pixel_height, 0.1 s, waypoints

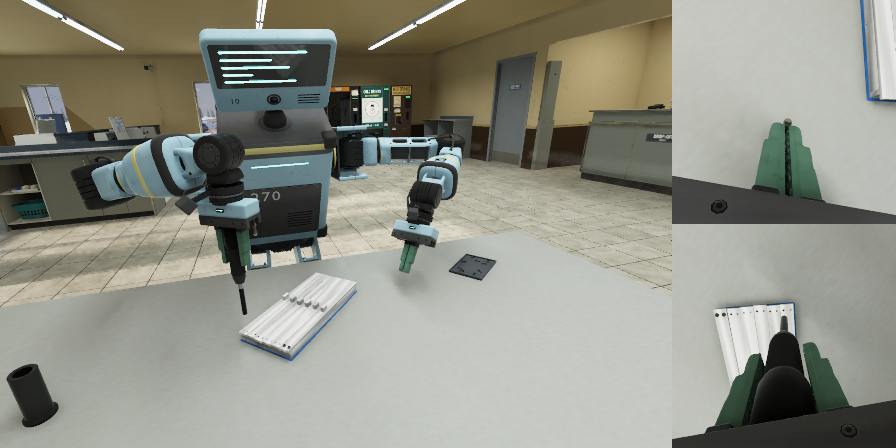R -214 271 606, 0 100 0, -93 0 36, 34. L 167 402 789, -34 85 -40, -76 0 65, 2. Base. Camera 474, -1 32 95, 100 4 0

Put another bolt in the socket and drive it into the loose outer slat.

R235256205500500500466 L394269075492524509498 B499500500
